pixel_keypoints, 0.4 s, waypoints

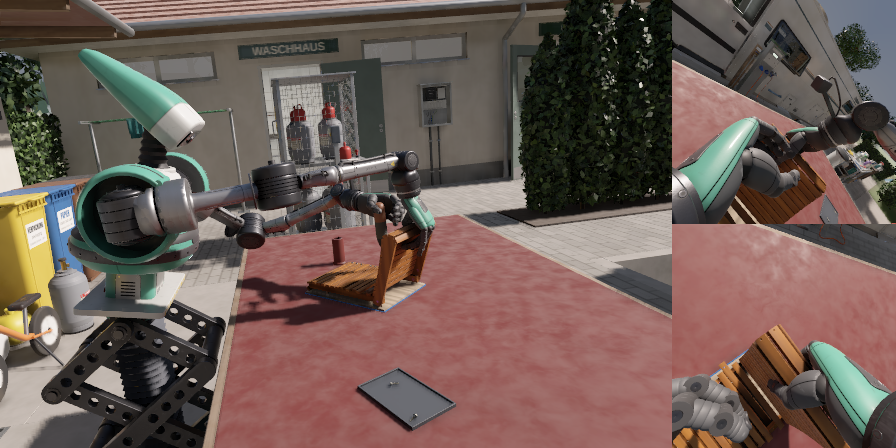R 188 52 1199, -35 82 45, 87 47 -17, 0, tips 29 41 123, 19 51 124, 5 47 124, -12 42 119, -27 84 110. L 139 -35 1236, 9 37 -93, -100 7 -7, 30, tips 18 -23 125, 21 -67 125, 4 -67 125, -12 -68 121, -29 -70 110. Base. Camera 481, -9 -97 -22

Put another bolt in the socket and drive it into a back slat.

R591471502567525502575531502t494540476i500479489m500489493r500500500l500501500 L544461499544481498557480497t497497500i500500500m500500500l502499500 B500500500
